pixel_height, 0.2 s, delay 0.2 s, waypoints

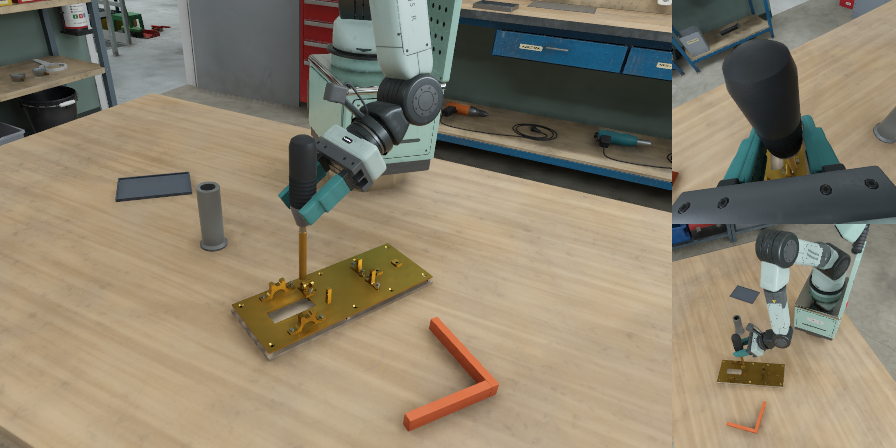R -36 342 593, -68 54 -50, -60 -2 80, 41. Camera 506, 2 53 85, 100 -4 0

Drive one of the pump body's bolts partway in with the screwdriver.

R300207159500500500460
